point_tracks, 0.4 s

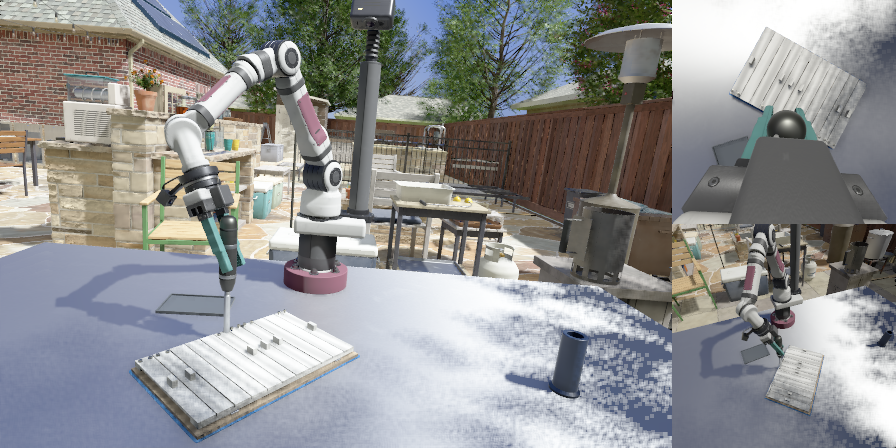R -186 69 747, 34 94 5, -33 17 -93, 31. Camera 396, 7 -97 -21
0: (207.1, 198.5, 0.741)
1: (239.0, 257.9, 0.771)
2: (223.0, 265.3, 0.724)

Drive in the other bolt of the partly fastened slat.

0: (207.8, 202.4, 0.742)
1: (234.7, 263.8, 0.758)
2: (228.5, 266.8, 0.739)
